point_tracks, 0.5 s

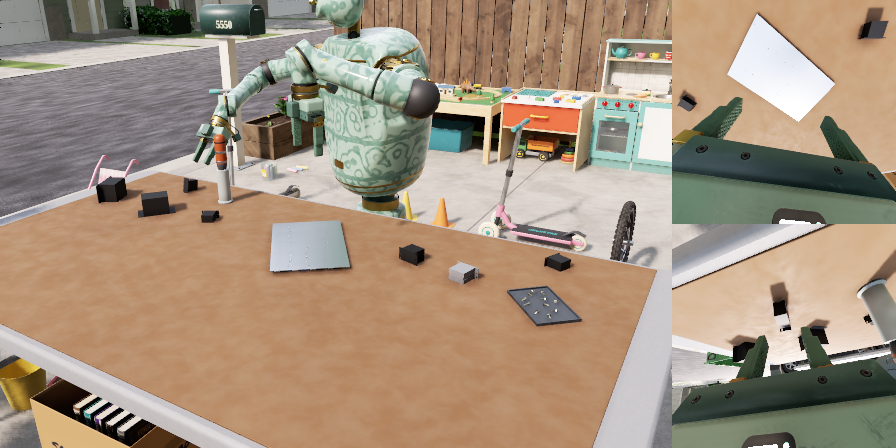R -453 -217 2103, -38 90 -20, 79 21 -58, 46. L -70 -194 1543, 3 93 37, 47 32 -82, 110. Base. Camera 662, -3 -93 -37
0: (215.8, 127.7, 2.127)
1: (194.5, 157.2, 2.123)
2: (207.5, 160.2, 2.084)
10: (304.5, 96.3, 1.498)
11: (318.4, 150.7, 1.489)
12: (295.7, 139.4, 1.596)
base: (0.000, 0.000, 0.000)

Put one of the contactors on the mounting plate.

0: (216.7, 141.5, 2.148)
1: (192.2, 168.0, 2.128)
2: (205.3, 171.1, 2.090)
10: (304.5, 96.5, 1.498)
11: (318.3, 150.8, 1.489)
12: (295.7, 139.6, 1.596)
